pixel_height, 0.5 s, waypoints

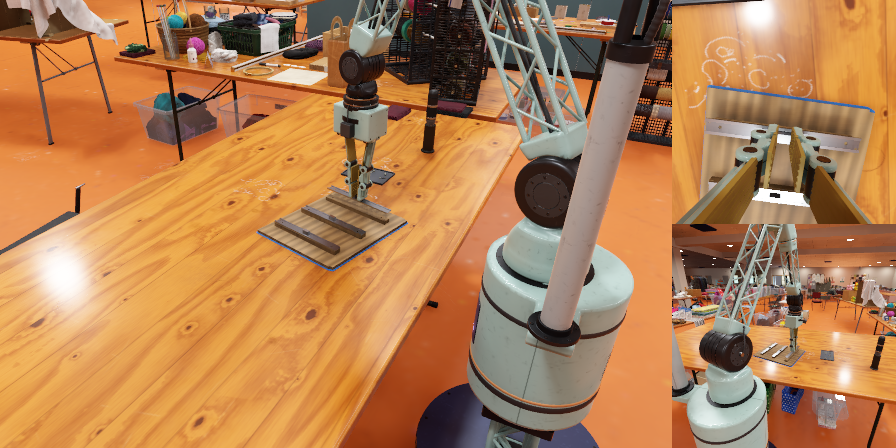R 67 656 1321, 0 100 0, 75 0 -66, 17. Base. Camera 728, 0 50 87, 100 -1 0

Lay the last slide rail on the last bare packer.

R355196053500499501483 B500500500
